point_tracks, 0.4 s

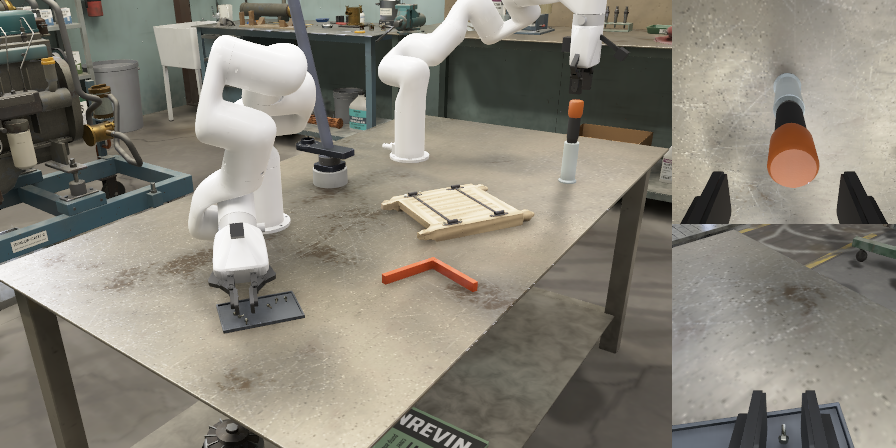R -165 134 1106, 17 74 -65, -99 10 -14, 20. L 648 -371 1636, 3 92 39, -64 32 -70, 62. Camera 596, -3 -92 -39
0: (238.7, 246.2, 1.183)
1: (254.3, 296.4, 1.108)
2: (231.7, 299.0, 1.103)
10: (585.5, 35.8, 1.589)
11: (574.1, 85.4, 1.607)
12: (585.3, 80.4, 1.665)

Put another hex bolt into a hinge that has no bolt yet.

0: (239.2, 247.1, 1.184)
1: (251.9, 297.6, 1.109)
2: (234.4, 299.6, 1.105)
